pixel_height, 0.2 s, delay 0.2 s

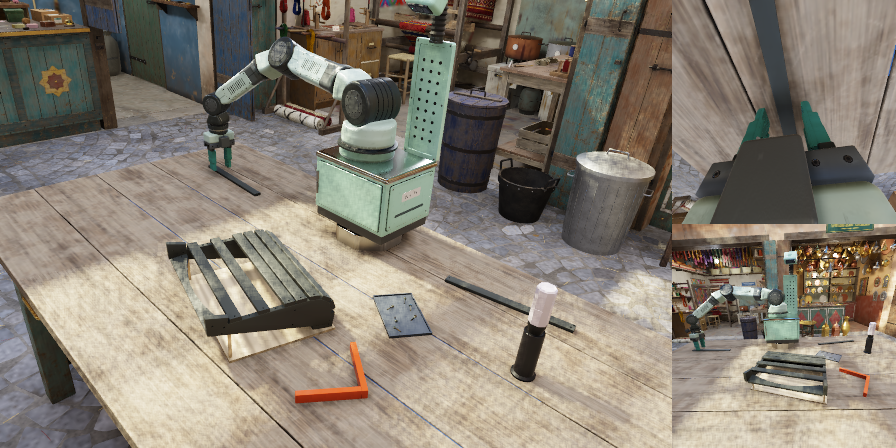R -378 683 1710, 0 100 0, -76 0 -65, 48. Camera 713, 2 47 88, 100 -5 0

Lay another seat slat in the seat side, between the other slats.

R220165027500500500492
